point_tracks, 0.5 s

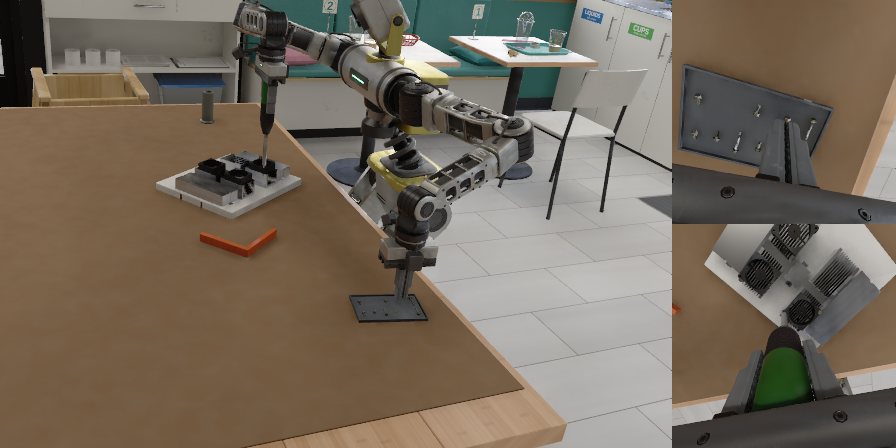R -176 -304 1866, -11 89 43, -38 -44 81, 37. L 138 144 1527, -11 89 44, 96 -3 28, 2. Base. Camera 818, 11 -89 -44
0: (270.2, 59.0, 1.814)
1: (270.2, 108.6, 1.843)
2: (263.3, 101.7, 1.890)
10: (408.9, 241.3, 1.474)
11: (405.3, 290.9, 1.530)
12: (395.4, 291.5, 1.524)
base: (0.000, 0.000, 0.000)

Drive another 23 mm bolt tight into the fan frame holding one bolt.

0: (270.2, 58.9, 1.814)
1: (268.0, 106.3, 1.858)
2: (265.6, 103.9, 1.875)
10: (408.9, 241.2, 1.474)
11: (405.8, 290.9, 1.530)
12: (394.8, 291.5, 1.523)
